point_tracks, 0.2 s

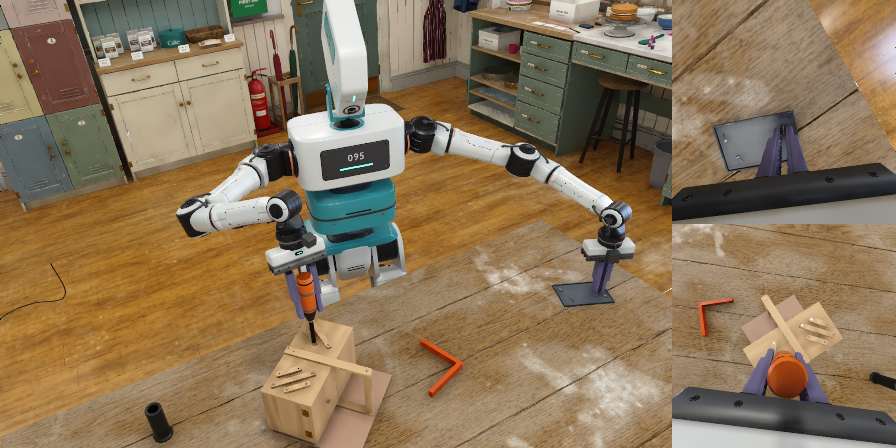R -62 200 1224, 20 93 31, -89 30 -33, 37. L 792 190 1573, 8 84 54, 100 -6 -5, 9. Base. Camera 1854, -8 -83 -55
0: (297.4, 261.9, 1.187)
1: (319.5, 303.9, 1.234)
2: (297.5, 312.5, 1.215)
10: (605.3, 254.2, 1.508)
11: (602.2, 285.8, 1.573)
12: (592.4, 286.3, 1.574)
base: (0.000, 0.000, 0.000)

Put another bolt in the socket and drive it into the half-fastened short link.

0: (297.6, 264.3, 1.189)
1: (312.6, 308.7, 1.231)
2: (304.7, 311.8, 1.224)
10: (605.3, 254.5, 1.508)
11: (600.6, 286.2, 1.573)
12: (593.9, 286.5, 1.574)
